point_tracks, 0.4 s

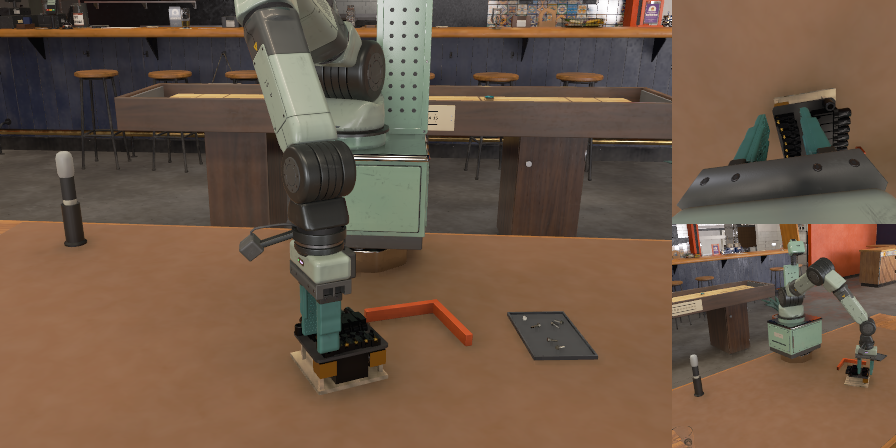R -21 147 879, 0 95 32, -41 -29 87, 44. Camera 502, 0 -95 -32
0: (318.2, 248.6, 0.841)
1: (328.7, 343.0, 0.851)
2: (310.3, 322.3, 0.906)

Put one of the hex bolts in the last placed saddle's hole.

0: (353.6, 220.2, 0.848)
1: (364.8, 316.2, 0.852)
2: (342.1, 293.7, 0.919)
